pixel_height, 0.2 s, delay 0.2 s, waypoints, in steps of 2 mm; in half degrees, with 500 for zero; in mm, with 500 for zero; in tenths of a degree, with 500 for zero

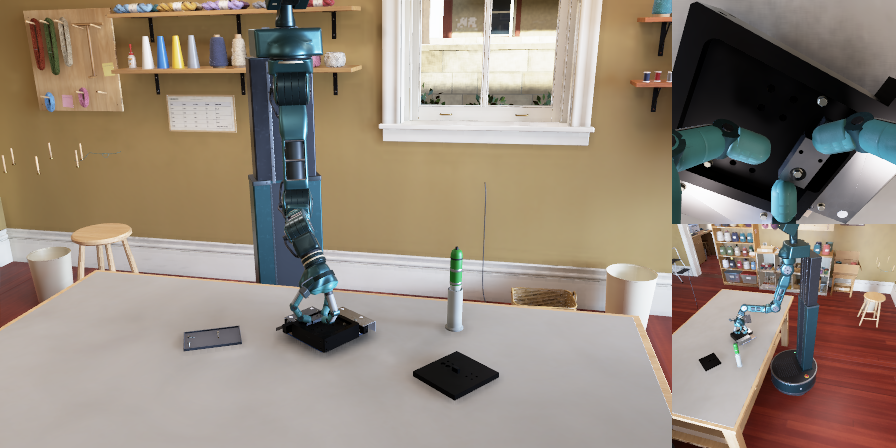R -60 742 1491, 1 100 0, -64 1 77, 37, tips 0 -19 134, 26 15 137, -26 15 138. Base. Camera 1548, -1 30 95, 100 3 0

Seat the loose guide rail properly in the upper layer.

R319321401500499500485t500500500i490494495m510494495 B500500500
